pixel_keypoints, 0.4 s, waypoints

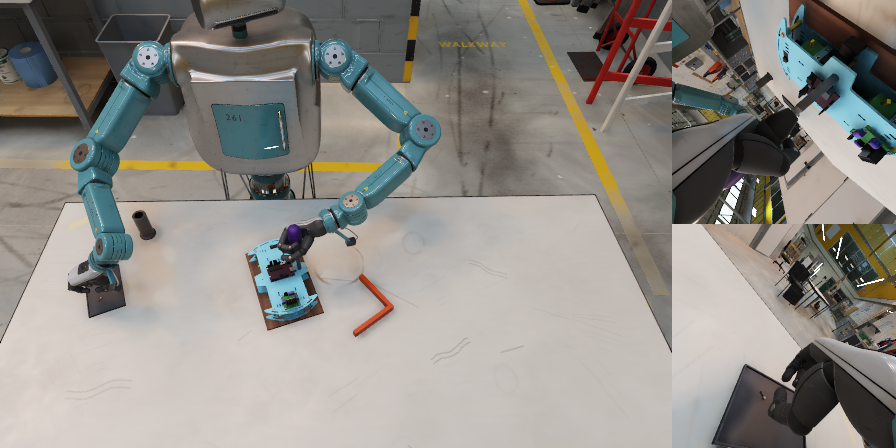R -647 181 1292, -8 56 82, -99 4 -12, 4, tips 18 33 106, 18 61 108, 6 44 74. L -133 91 1209, -47 78 -42, 86 28 -43, 0, tips 36 -63 103, 19 -35 71, 6 -34 70. Base. Camera 1148, -1 -64 -77

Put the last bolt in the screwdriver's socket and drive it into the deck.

R243567500t500500500i500500500m500500500 L469495500451553498444550498t499497499i502488485m500490487
